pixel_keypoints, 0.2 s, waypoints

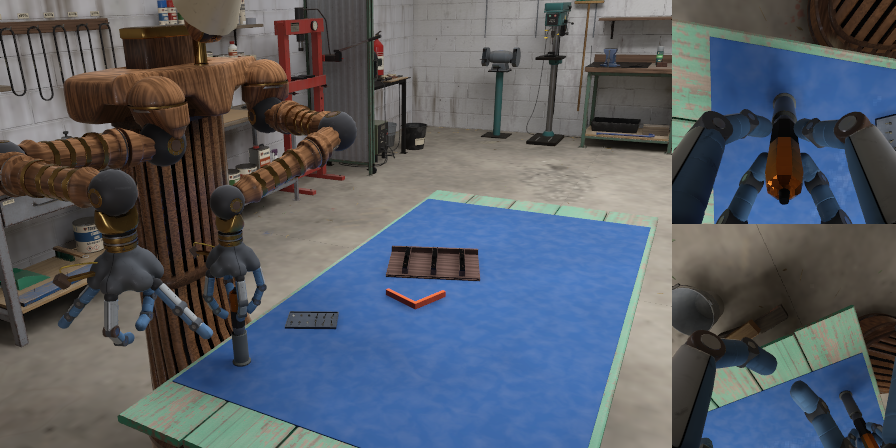R -381 211 1176, 3 94 33, 18 -33 93, 28, tips 0 -24 163, 146 0 157, 0 24 163, -144 0 159. L -250 215 1560, 3 94 33, -41 -29 86, 40, tips 0 29 179, 32 0 179, 0 -31 179, -31 0 179. Base. Camera 866, -3 -94 -33

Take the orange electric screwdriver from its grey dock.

R291578500293675498307654502t500500500i500500500m500500499r498500498 L397560500399619497403632503t500494500i494500500m500506500r506500500 B500500500
